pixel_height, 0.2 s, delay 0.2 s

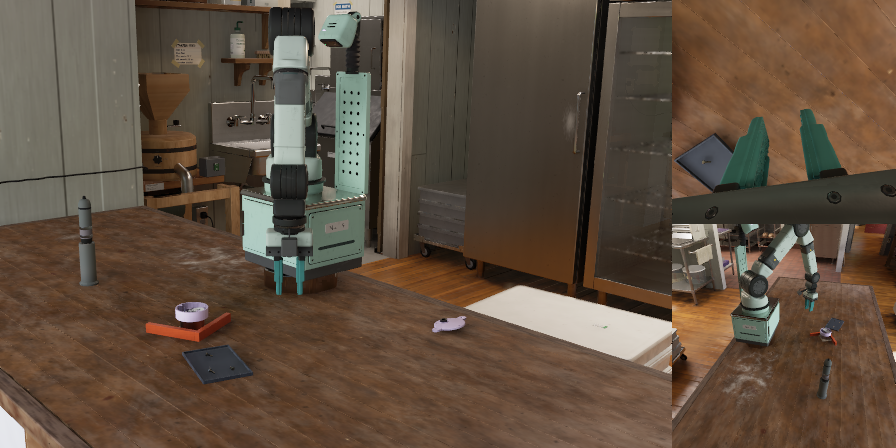R -89 485 1494, 0 100 0, 100 0 5, 32. Camera 597, 0 23 97, 100 -1 0

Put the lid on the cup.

R333285113500473500500
